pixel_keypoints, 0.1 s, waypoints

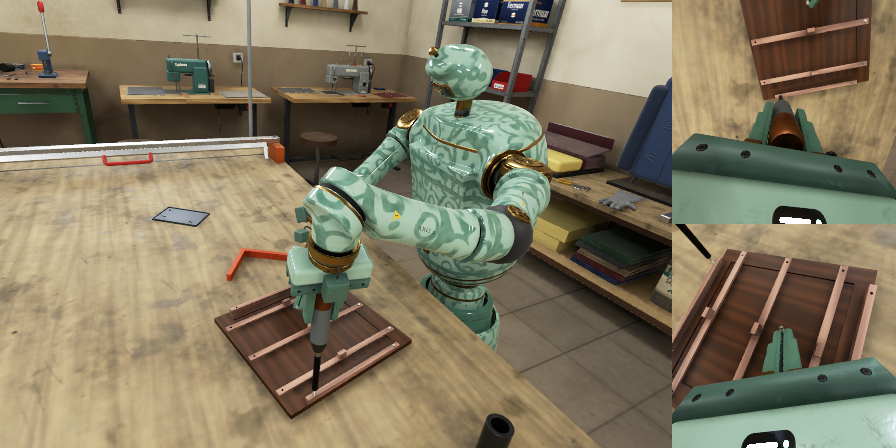R -79 177 876, -30 91 -28, -94 -22 28, 2. L -24 136 613, -14 77 63, 95 -6 29, 30. Base. Camera 598, 8 -89 -45

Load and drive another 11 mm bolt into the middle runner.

R480543500467619501461616499 L494548501490630494477632508 B500500500
